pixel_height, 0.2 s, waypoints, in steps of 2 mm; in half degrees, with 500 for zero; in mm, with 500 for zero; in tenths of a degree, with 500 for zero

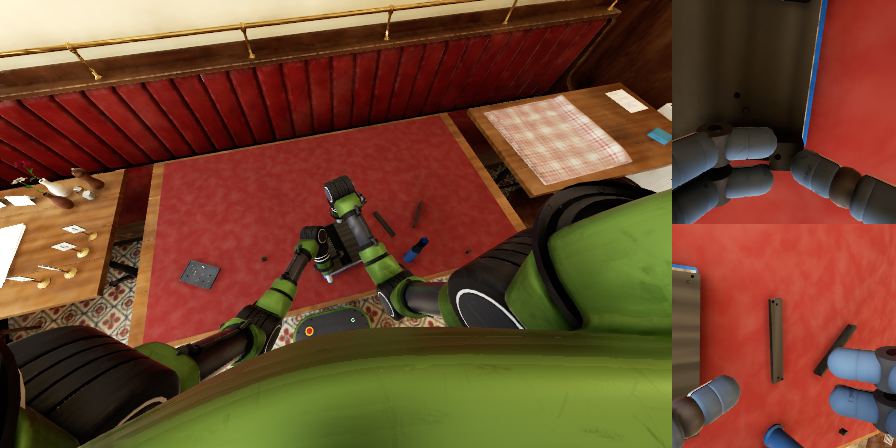R 79 778 454, 50 76 41, 59 -65 48, 47, tips 0 -32 130, 12 31 131, -12 32 131. L -44 943 241, 1 100 -3, 43 -3 -90, 8, tips 0 12 129, 12 -13 130, -12 -13 130. Base. Camera 1737, 0 90 45, 100 0 0

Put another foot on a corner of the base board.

R355208479500500501501t500499499i500500500m500499500 L325271397500501501502t500502500i500499500m500499500 B500499500
